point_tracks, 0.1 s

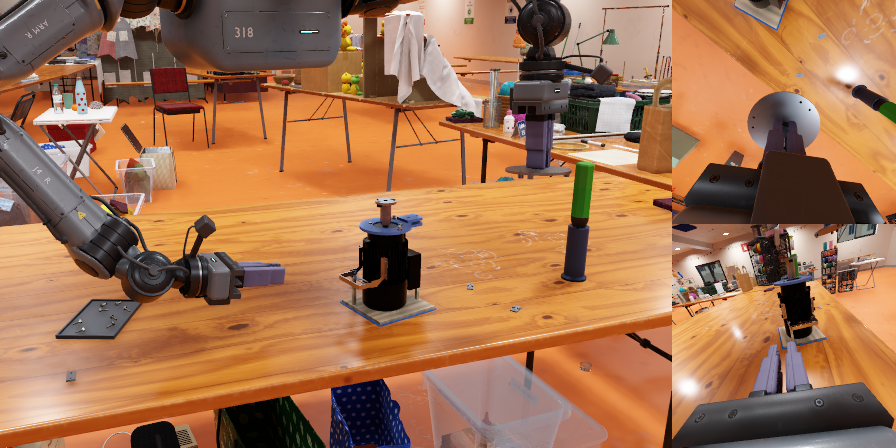R -102 82 1087, 88 1 47, 45 25 -86, 12. L 320 -101 1028, 2 98 21, 67 -17 72, 7. Base. Camera 1236, -1 -96 -29
0: (203.5, 274.5, 1.030)
1: (270.4, 269.4, 1.100)
2: (277.4, 275.4, 1.073)
10: (540.8, 81.4, 1.003)
11: (541.2, 158.3, 1.038)
12: (533.5, 160.0, 1.019)
base: (0.000, 0.000, 0.000)

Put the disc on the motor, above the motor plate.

0: (203.5, 274.6, 1.030)
1: (270.4, 269.4, 1.100)
2: (277.4, 275.5, 1.073)
10: (507.4, 81.3, 1.007)
11: (507.4, 157.9, 1.042)
12: (500.6, 159.2, 1.028)
